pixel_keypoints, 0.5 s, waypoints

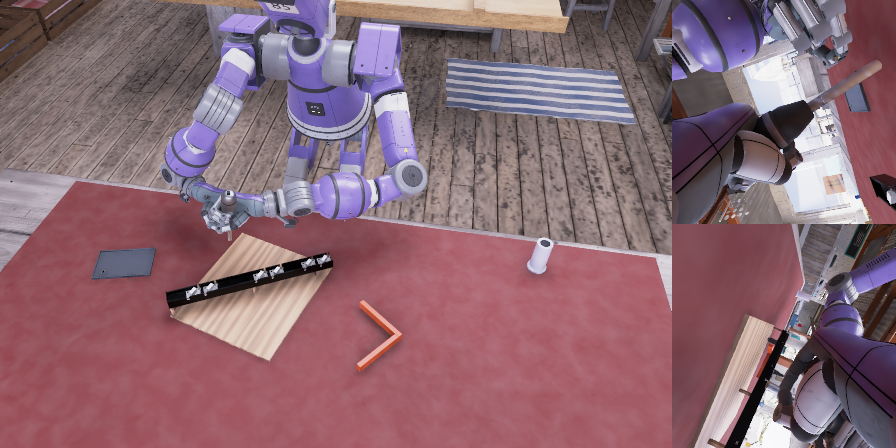R -295 13 1422, 18 85 -50, 98 -13 13, 0, tips 17 39 107, 19 50 108, 7 45 65, -10 42 57. L -294 14 1285, -65 66 -37, 76 59 -29, 0, tips 36 -63 103, 20 -36 70, 5 -35 69, -9 -32 65. Base. Camera 1082, -1 -72 -70

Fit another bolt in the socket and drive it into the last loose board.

R383450500382507500390505500t500503499i501496496m500500500r500499501 L407437493368482495363475499t498497499i501491488m501491489r499489487 B500500500
